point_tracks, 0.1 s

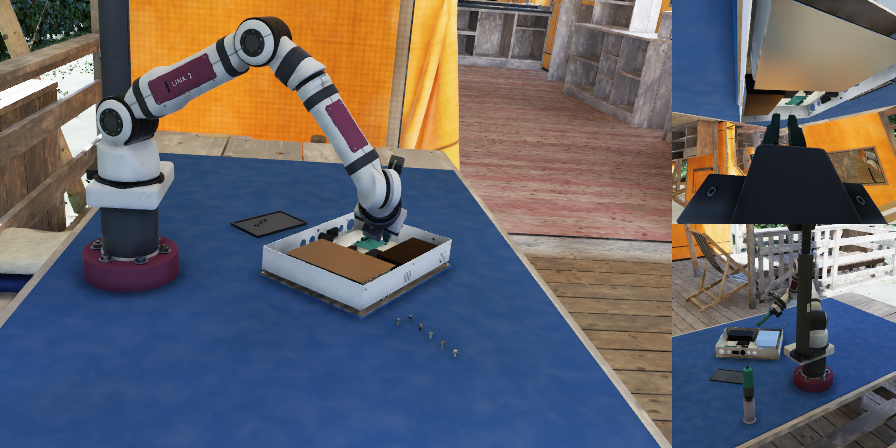R 85 18 1252, 8 29 95, -90 -39 20, 11. Camera 557, 8 -93 -35
0: (379.5, 213.0, 1.137)
1: (388.5, 236.3, 1.249)
2: (373.2, 229.6, 1.255)

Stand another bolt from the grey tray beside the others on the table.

0: (385.8, 194.6, 1.183)
1: (381.1, 223.1, 1.293)
2: (366.0, 217.0, 1.294)
